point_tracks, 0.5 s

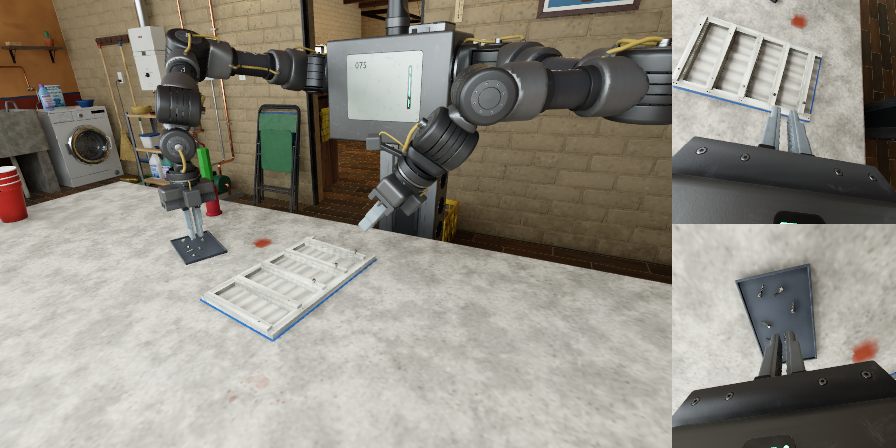R -335 19 850, 3 92 40, 79 -27 55, 8. L 62 -4 669, -49 60 63, 56 -34 76, 11. Base. Camera 388, -3 -92 -40
0: (184.5, 182.6, 0.802)
1: (188.8, 232.6, 0.842)
2: (200.4, 229.4, 0.857)
10: (407.6, 177.6, 0.593)
11: (371.9, 218.1, 0.681)
12: (363.8, 223.8, 0.657)
base: (0.000, 0.000, 0.000)

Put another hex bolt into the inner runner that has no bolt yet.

0: (186.6, 190.6, 0.808)
1: (190.4, 239.9, 0.848)
2: (202.6, 236.5, 0.864)
10: (407.5, 177.7, 0.593)
11: (371.8, 218.2, 0.681)
12: (363.8, 223.8, 0.658)
